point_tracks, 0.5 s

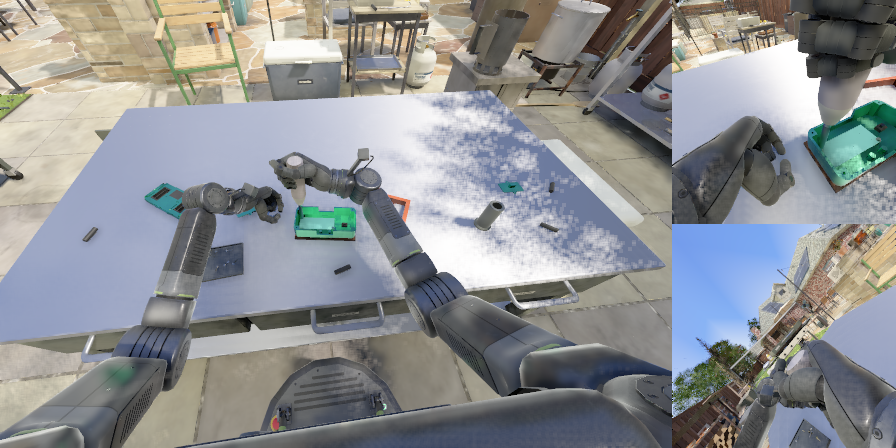R -143 -100 542, -81 40 -42, -55 -77 31, 0, tips 37 65 102, 19 34 74, 6 32 73, -9 28 70, -21 28 68. L -161 -25 721, 48 58 66, -14 79 -60, 1, tips 18 -35 107, 18 -58 108, 6 -43 74, -10 -40 66, -21 -39 59. Base. Head -7 50. Camera 590, 1 -60 -80
0: (315.8, 160.7, 0.593)
1: (271.6, 180.4, 0.539)
2: (267.4, 173.8, 0.545)
3: (0.037, 0.065, 0.102)
4: (0.019, 0.034, 0.074)
5: (0.006, 0.032, 0.073)
6: (-0.009, 0.028, 0.070)
7: (-0.021, 0.028, 0.068)
10: (250.7, 186.5, 0.642)
11: (278.8, 217.3, 0.715)
12: (280.8, 211.8, 0.727)
13: (0.018, -0.035, 0.107)
14: (0.018, -0.058, 0.108)
15: (0.006, -0.043, 0.074)
16: (-0.010, -0.040, 0.066)
17: (-0.021, -0.039, 0.059)
base: (0.000, 0.000, 0.000)
head: (-0.124, 0.872)

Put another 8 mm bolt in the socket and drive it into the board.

0: (315.9, 162.8, 0.597)
1: (272.1, 181.8, 0.542)
2: (267.8, 175.3, 0.548)
3: (0.034, 0.073, 0.097)
4: (0.021, 0.042, 0.052)
5: (0.005, 0.045, 0.055)
6: (-0.010, 0.041, 0.050)
7: (-0.022, 0.041, 0.048)
10: (250.8, 186.5, 0.642)
11: (278.9, 217.2, 0.715)
12: (280.8, 211.8, 0.727)
14: (0.019, -0.058, 0.108)
17: (-0.021, -0.039, 0.060)
